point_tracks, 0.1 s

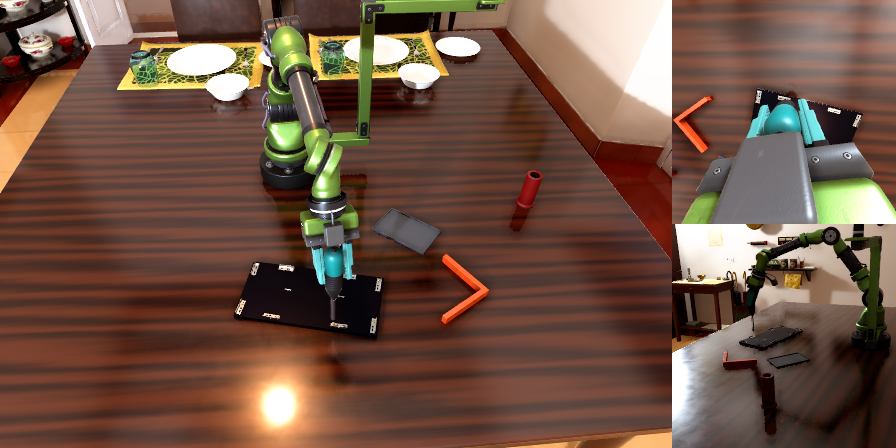R -3 90 877, 8 91 41, -97 17 -17, 40. Camera 865, 0 -71 -70
0: (327.4, 212.1, 0.827)
1: (348.7, 268.7, 0.882)
2: (317.4, 274.6, 0.871)

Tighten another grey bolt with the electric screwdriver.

0: (327.3, 211.3, 0.826)
1: (346.2, 268.5, 0.879)
2: (320.0, 273.5, 0.871)
